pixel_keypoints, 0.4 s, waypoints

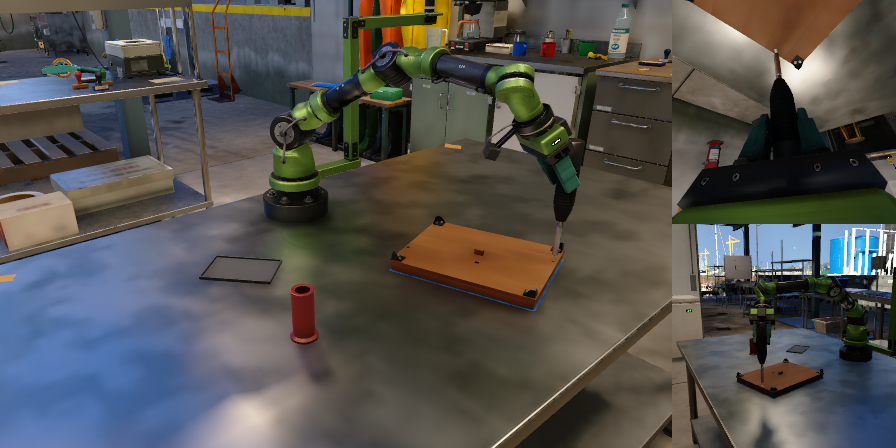R 425 -83 998, 56 70 44, -21 -39 90, 37. Camera 534, -2 -91 -40

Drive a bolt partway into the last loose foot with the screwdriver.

R698354498732435502717423493
